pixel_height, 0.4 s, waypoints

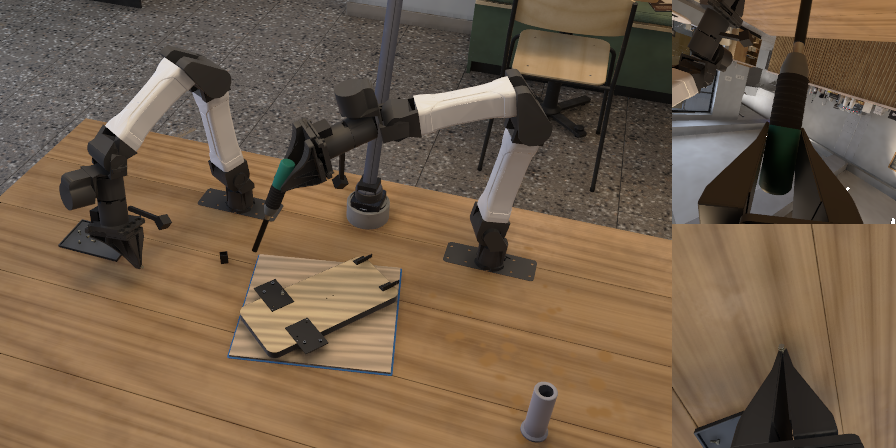R -400 1099 1176, 2 96 -27, -35 -25 -90, 1. L -89 874 1162, -89 23 -39, 42 9 -90, 30. Camera 1150, 1 64 77, 100 -1 0

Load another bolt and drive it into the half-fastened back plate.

R200267079474495457499 L282181276500500500490
